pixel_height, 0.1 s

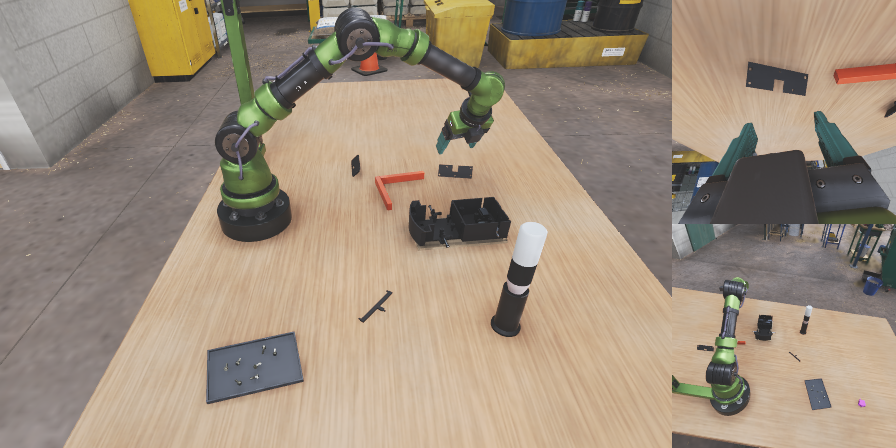R 286 492 981, -9 84 54, -97 5 -23, 76. Camera 579, -3 60 80, 100 5 0

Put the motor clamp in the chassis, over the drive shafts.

R454142089477477491460
